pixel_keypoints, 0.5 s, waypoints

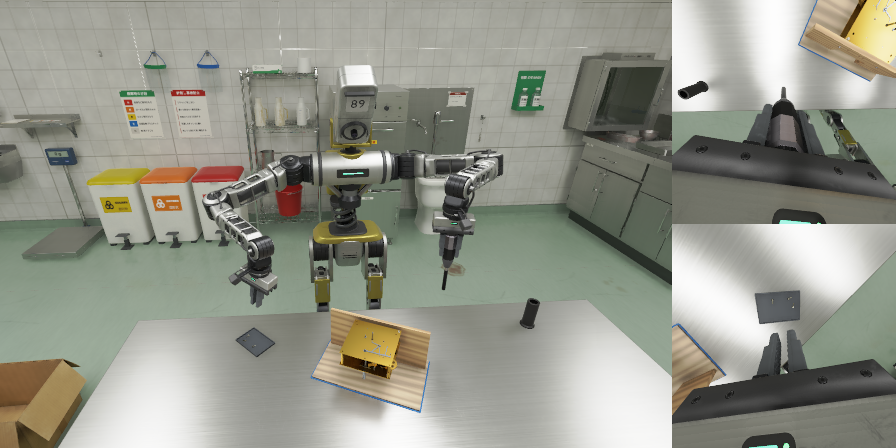R -251 245 1120, -18 85 50, -85 -39 36, 11. L 337 84 1059, 2 90 44, -98 -7 17, 33. Base. Camera 1650, 0 -90 -44

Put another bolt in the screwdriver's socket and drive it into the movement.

R420596525415643516413629534 L632473529619523536632530521 B500500500
